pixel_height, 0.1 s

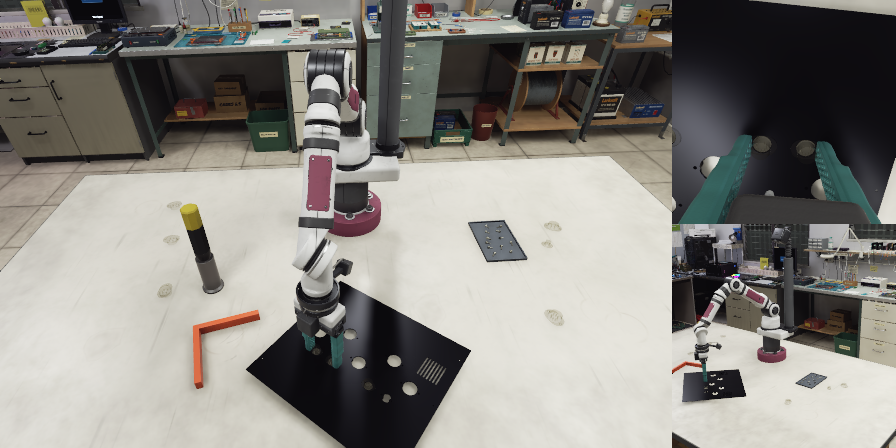R -45 649 442, 0 100 0, -80 0 60, 52. Camera 675, -2 62 78, 100 3 0

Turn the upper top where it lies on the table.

R322353028500492500490
